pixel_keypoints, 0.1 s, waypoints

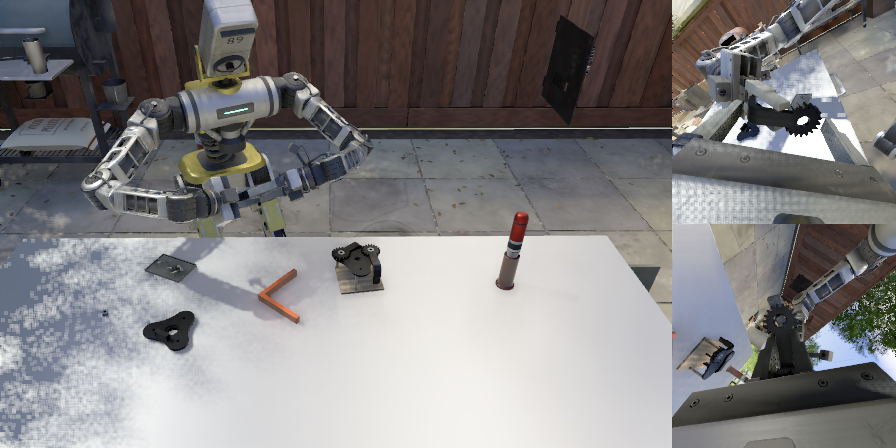R -214 -72 1346, 66 -17 73, -35 -93 9, 20. L -204 -71 1358, -94 35 -2, 1 9 100, 110. Base. Camera 1685, 1 -82 -58

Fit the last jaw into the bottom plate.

R377465499418462500414451499 L464434500424461486419454515 B500500500
